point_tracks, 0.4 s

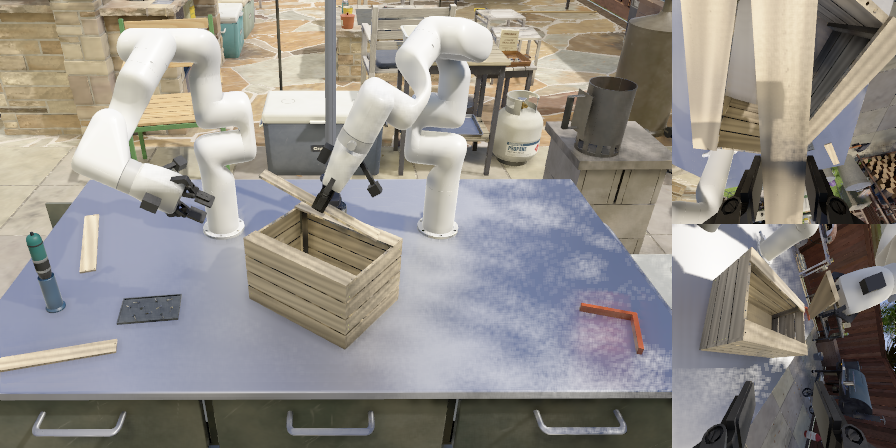R -307 -39 1322, 88 40 25, 44 -52 -73, 58. L -28 -61 1357, -43 76 48, -22 43 -88, 42. Camera 976, 0 -85 -53
0: (148.1, 183.9, 1.292)
1: (194.7, 214.9, 1.350)
2: (203.9, 196.3, 1.293)
10: (346.0, 154.5, 1.299)
11: (319.9, 202.0, 1.330)
12: (326.1, 191.7, 1.384)

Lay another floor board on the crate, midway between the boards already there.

0: (123.6, 184.4, 1.335)
1: (165.8, 214.5, 1.411)
2: (172.0, 212.2, 1.342)
10: (326.2, 173.0, 1.326)
11: (316.3, 222.3, 1.371)
12: (328.6, 213.3, 1.410)
